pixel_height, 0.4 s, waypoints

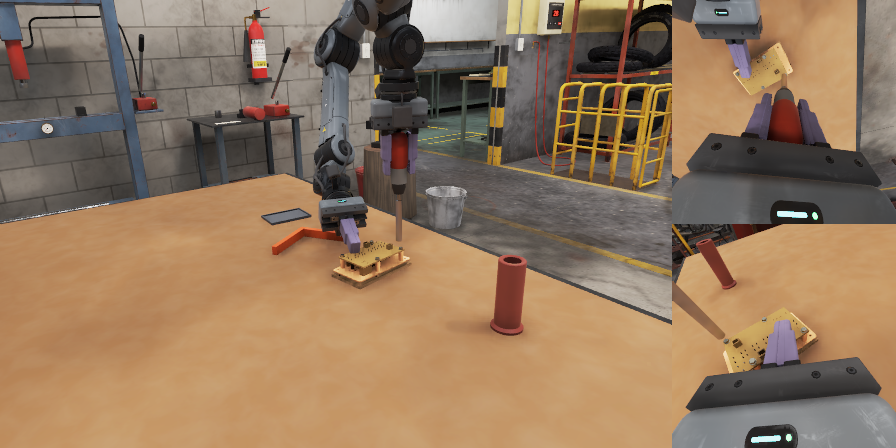R 20 345 851, 20 35 -91, -98 0 -22, 0. L 108 197 857, 0 100 0, 100 0 4, 35. Base. Camera 400, -1 33 94, 100 4 0

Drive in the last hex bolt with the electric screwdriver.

R354246048503500500501 L375160210500500500466 B500500500
